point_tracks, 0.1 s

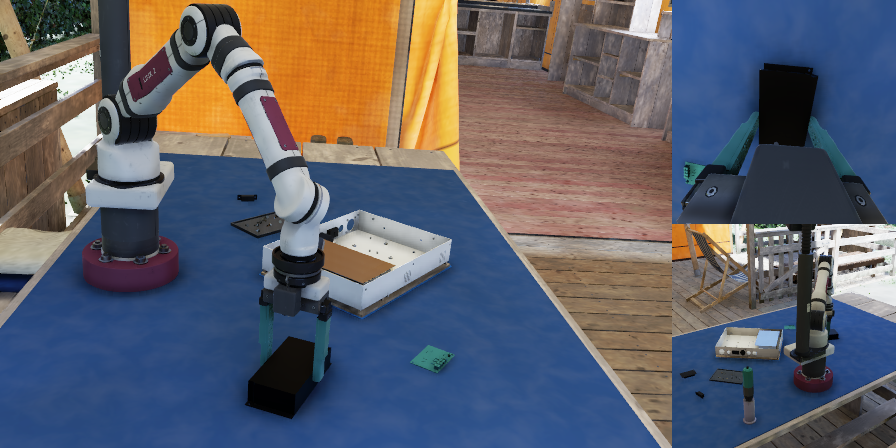R -62 198 957, -7 93 36, -93 -19 30, 69. Camera 557, 8 -93 -35
0: (295.5, 286.9, 0.914)
1: (320.1, 371.4, 0.944)
2: (262.6, 355.6, 0.970)

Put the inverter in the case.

0: (295.7, 283.9, 0.913)
1: (316.9, 367.7, 0.944)
2: (265.8, 353.7, 0.967)
